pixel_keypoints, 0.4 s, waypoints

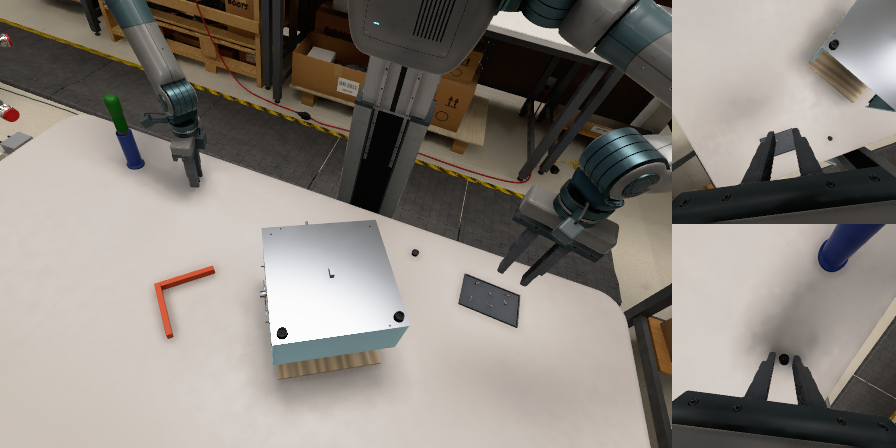R -399 -132 1060, -13 62 77, -2 -78 62, 32. L 322 85 666, -14 62 77, -83 -50 25, 32. Base. Camera 805, 13 -62 -77

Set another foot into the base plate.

R353381500359434509361426491 L717509500 B500500500
